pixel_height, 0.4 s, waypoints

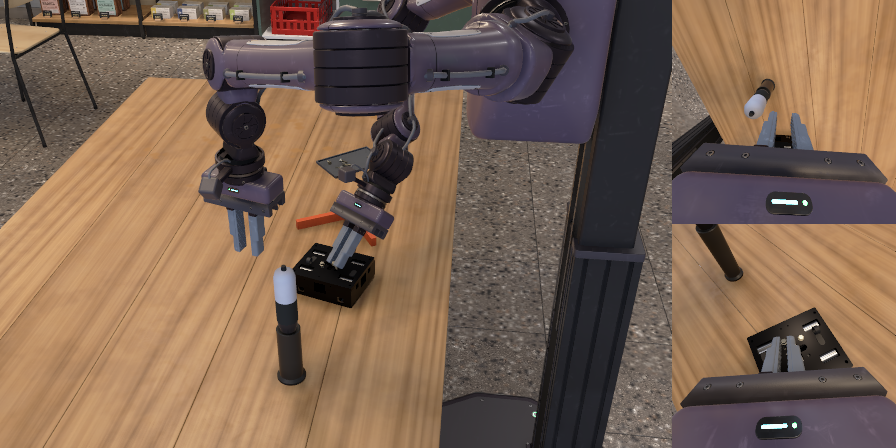R -19 828 1186, -50 73 -47, -68 0 73, 8. L -147 643 966, 0 100 0, -90 0 43, 20. Base. Camera 896, -1 53 85, 100 3 0

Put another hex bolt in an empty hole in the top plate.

R335260065500500500492 L248243252500500500500 B500500500
